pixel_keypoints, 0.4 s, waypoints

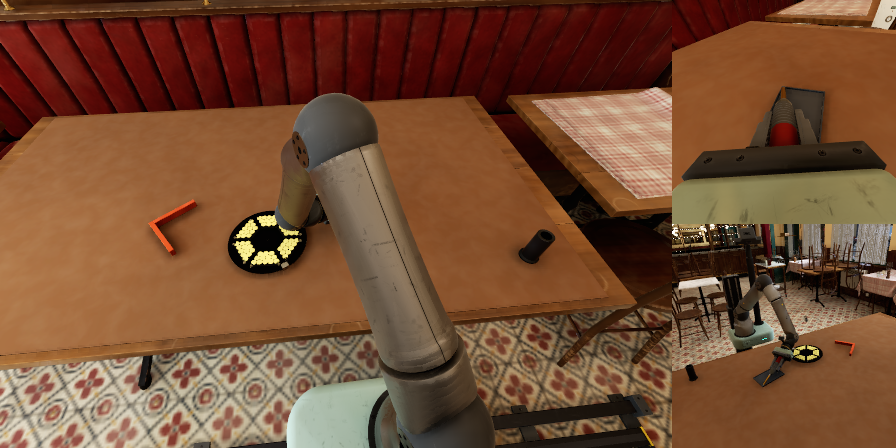R 57 -61 844, 71 -17 68, 62 60 -50, 30. Base. Camera 651, 0 -64 -77

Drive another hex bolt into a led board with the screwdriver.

R488475495516464488521470506
